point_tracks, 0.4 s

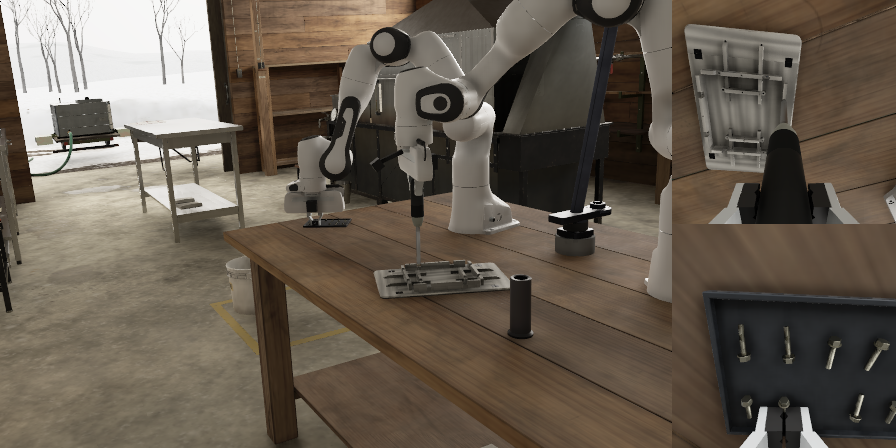R -69 -7 2157, 6 97 24, 99 -2 -17, 2. L 195 -87 1569, 6 97 25, -12 -24 96, 32. Camera 523, -6 -97 -24
0: (312.1, 185.6, 2.128)
1: (311.3, 220.8, 2.159)
2: (317.7, 220.7, 2.156)
10: (413.2, 138.3, 1.540)
11: (412.3, 185.5, 1.594)
12: (417.4, 189.4, 1.544)

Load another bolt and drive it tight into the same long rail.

0: (312.1, 185.6, 2.128)
1: (311.6, 220.8, 2.159)
2: (317.5, 220.7, 2.156)
10: (412.8, 132.4, 1.537)
11: (413.5, 181.1, 1.576)
12: (415.5, 182.5, 1.556)
